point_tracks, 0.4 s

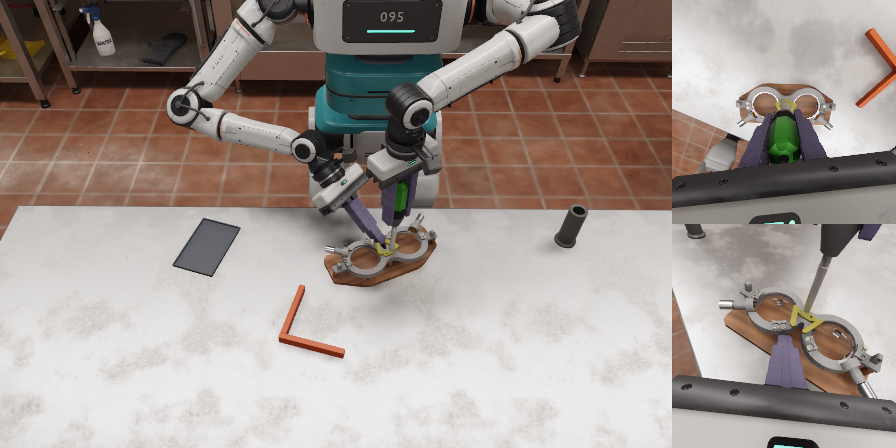R 96 34 1261, 60 78 16, -62 58 -53, 0. L 119 -21 1118, 0 67 75, -82 42 -38, 33. Base. Camera 984, 0 -67 -74
0: (345.8, 196.0, 1.241)
1: (380.5, 235.7, 1.266)
2: (375.3, 241.1, 1.256)
10: (400.6, 167.4, 1.028)
11: (384.8, 217.9, 1.108)
12: (405.6, 206.7, 1.128)
base: (0.000, 0.000, 0.000)

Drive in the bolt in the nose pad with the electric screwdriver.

0: (345.1, 199.2, 1.249)
1: (378.5, 239.0, 1.278)
2: (373.3, 244.4, 1.267)
10: (400.5, 169.2, 1.031)
11: (389.2, 217.0, 1.115)
12: (401.0, 210.7, 1.126)
